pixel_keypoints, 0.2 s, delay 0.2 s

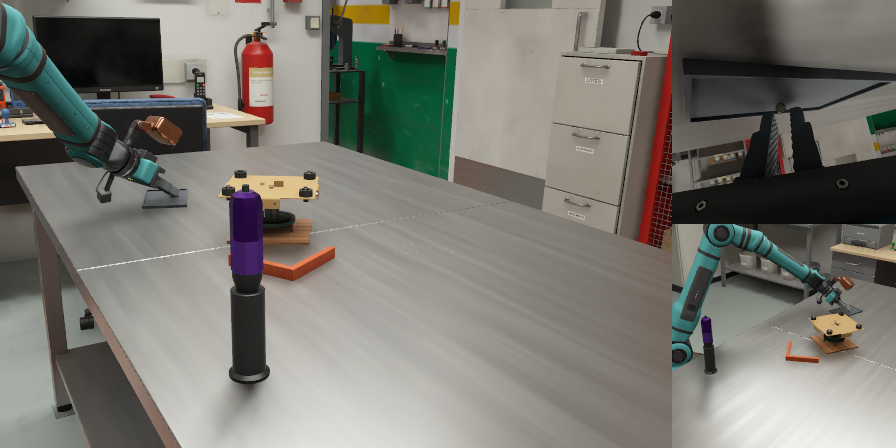R -378 -79 1514, 53 38 76, -75 -21 63, 14. Base. Camera 398, 2 -96 -29

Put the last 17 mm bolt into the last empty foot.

R295417502339454501330450501 B500500500
